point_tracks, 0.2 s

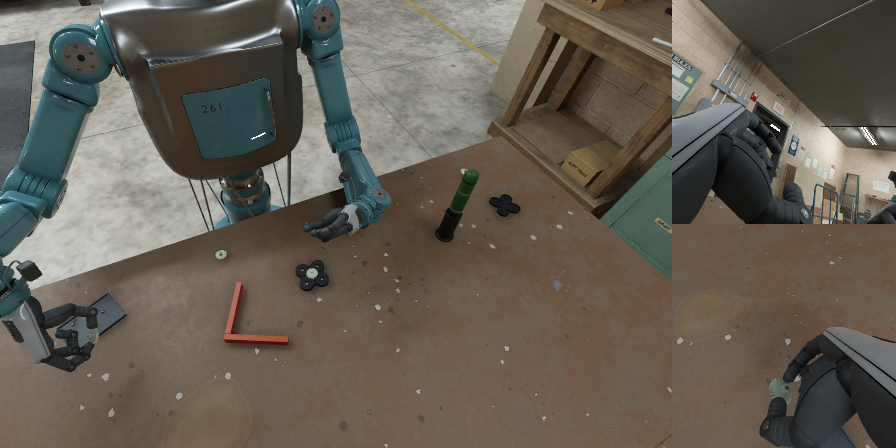R -435 202 643, 49 20 85, -7 98 -19, 12, tips 18 28 106, 18 66 108, 6 44 65. L -59 18 685, -91 33 -27, -32 -13 94, 25, tips 16 -19 106, 16 -74 107, 6 -44 74. Base. Camera 744, 3 -61 -79
0: (12.0, 339.0, 0.541)
1: (97.3, 324.9, 0.646)
2: (93.9, 343.0, 0.640)
3: (0.018, 0.028, 0.106)
4: (0.018, 0.066, 0.108)
5: (0.006, 0.044, 0.065)
10: (359.4, 212.7, 0.717)
11: (301.6, 230.7, 0.706)
12: (307.2, 234.4, 0.664)
13: (0.016, -0.019, 0.106)
14: (0.016, -0.074, 0.107)
15: (0.006, -0.044, 0.074)
base: (0.000, 0.000, 0.000)

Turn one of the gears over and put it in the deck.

0: (37.0, 329.0, 0.549)
1: (120.4, 315.1, 0.647)
2: (119.1, 326.3, 0.645)
3: (0.018, 0.031, 0.105)
4: (0.018, 0.063, 0.106)
5: (0.006, 0.044, 0.064)
10: (353.7, 215.1, 0.714)
11: (295.6, 233.3, 0.703)
12: (300.8, 237.2, 0.661)
15: (0.006, -0.044, 0.075)
